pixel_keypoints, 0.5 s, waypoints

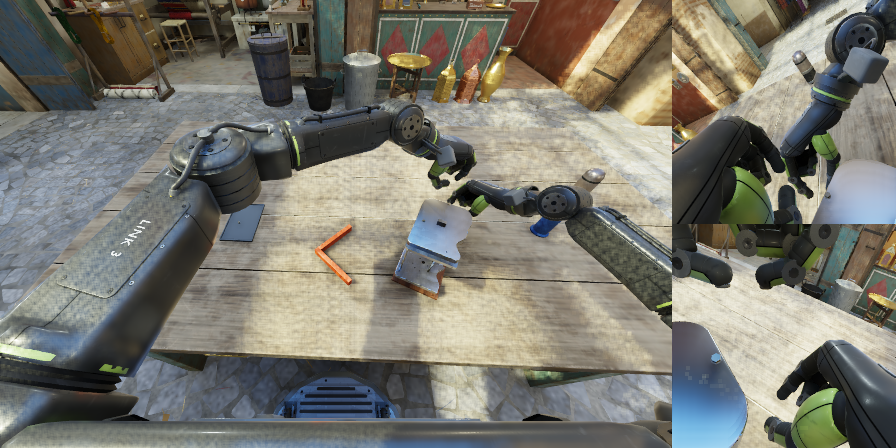R 313 -36 638, -42 49 77, -18 -87 45, 9, tips 15 30 124, 15 64 126, 7 43 75, -10 41 66, -22 39 60. L 262 -93 543, 29 61 74, -89 45 -2, 5, tips 18 -32 107, 18 -62 108, 6 -43 74, -10 -40 66, -21 -39 60. Base. Head 0 50. Camera 560, 0 -64 -77

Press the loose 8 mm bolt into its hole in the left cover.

R655442514617490510611473515t500500500i500500500m500500500r500500500l500500500 L634388482607460490620454497t500500500i500500501m500499501r500500500l500500500 B500500500
